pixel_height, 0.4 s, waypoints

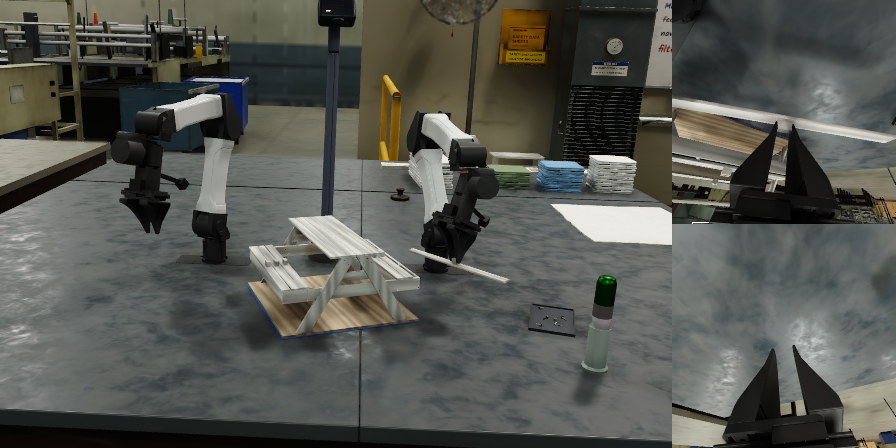R -421 444 1501, -8 97 -24, 96 0 -29, 23. L 306 500 1516, -30 91 -28, 65 -2 -76, 17. Camera 589, 1 27 96, 100 -3 0

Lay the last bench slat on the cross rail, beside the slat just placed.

R152228145500500500500 L417244125499530502496
